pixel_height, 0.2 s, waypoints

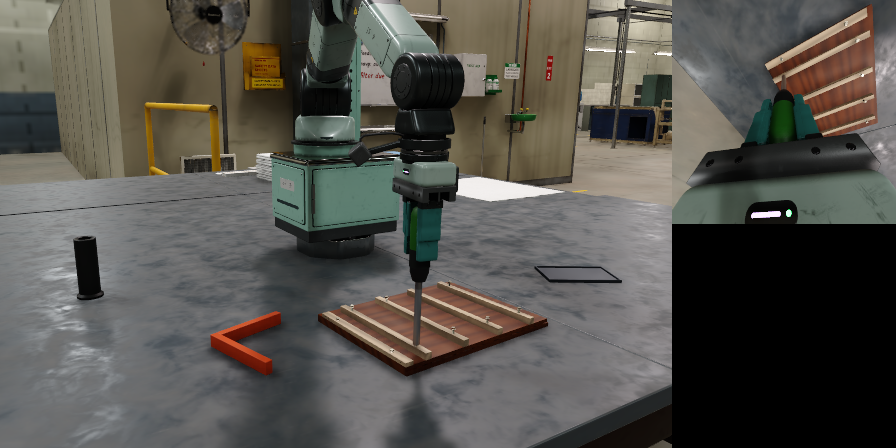R 117 203 733, 0 100 0, -30 0 95, 29. Camera 371, 0 22 97, 100 0 0

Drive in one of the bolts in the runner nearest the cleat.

R420250165500500500471
